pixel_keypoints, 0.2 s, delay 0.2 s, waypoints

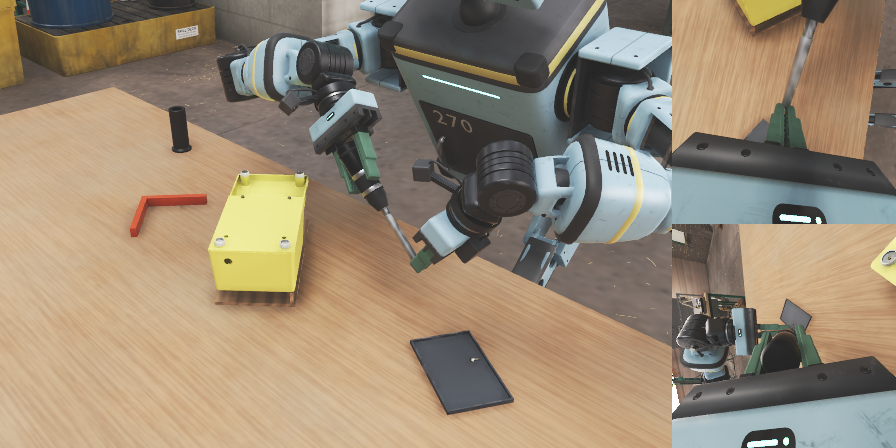R 39 -67 971, 27 89 -36, -60 45 66, 32. L 125 54 952, -38 52 76, 71 -36 61, 3. Base. Camera 656, 0 -86 -51

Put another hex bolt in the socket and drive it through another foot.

R503330501530424511521434489 L627487501589546502577557500 B500500500
